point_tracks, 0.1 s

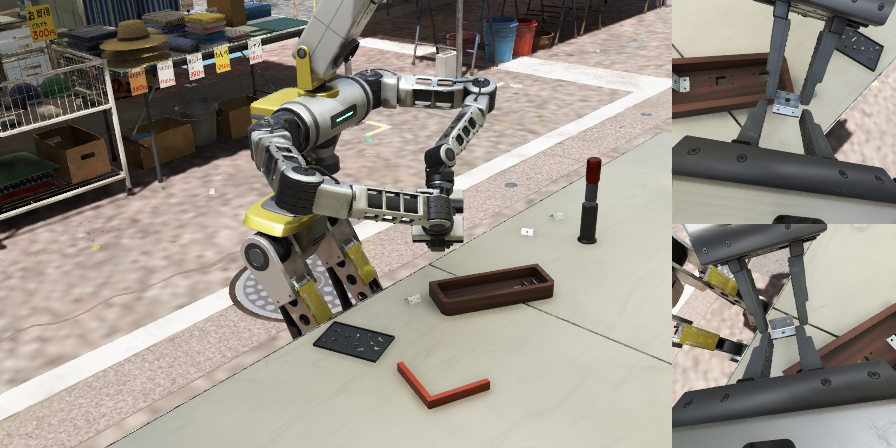R 236 44 1739, 15 33 93, 99 0 -16, 29. L 242 37 1770, -5 95 -32, -99 0 16, 42. Base. Camera 930, -6 -90 -43
0: (436.6, 225.1, 1.627)
1: (427.1, 242.1, 1.742)
2: (448.7, 242.2, 1.735)
10: (438.9, 191.1, 1.808)
11: (425.3, 238.9, 1.775)
12: (451.9, 239.0, 1.765)
base: (0.000, 0.000, 0.000)

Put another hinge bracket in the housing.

0: (437.4, 224.6, 1.623)
1: (428.0, 241.9, 1.738)
2: (448.6, 242.0, 1.731)
10: (439.0, 187.7, 1.811)
11: (425.5, 235.4, 1.778)
12: (451.9, 235.5, 1.768)
